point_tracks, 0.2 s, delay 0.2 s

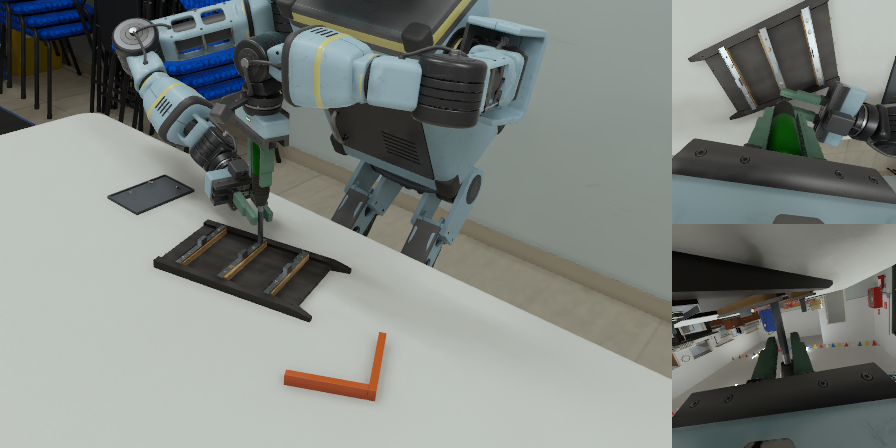R -137 -15 1257, 51 63 -59, 84 -22 50, 19. L -131 -86 1209, -8 86 51, -52 -47 71, 31. Base. Camera 1461, 8 -86 -50
0: (231.0, 175.3, 1.327)
1: (249.1, 216.8, 1.247)
2: (268.7, 212.2, 1.266)
10: (260.9, 108.4, 1.148)
11: (252.9, 167.6, 1.227)
12: (266.0, 179.8, 1.191)
base: (0.000, 0.000, 0.000)

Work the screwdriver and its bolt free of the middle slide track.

0: (231.1, 175.4, 1.328)
1: (253.5, 216.2, 1.252)
2: (263.7, 213.9, 1.262)
10: (261.5, 108.3, 1.148)
11: (256.6, 171.2, 1.216)
12: (261.8, 176.0, 1.202)
